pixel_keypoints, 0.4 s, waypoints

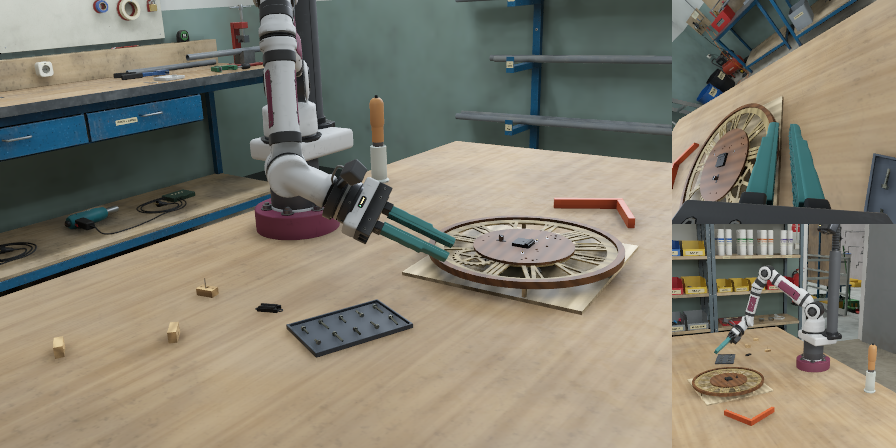R 149 32 934, 90 44 -8, -44 83 -35, 12. Camera 428, -6 -95 -31

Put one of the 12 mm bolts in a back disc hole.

R494500518560570474544590472
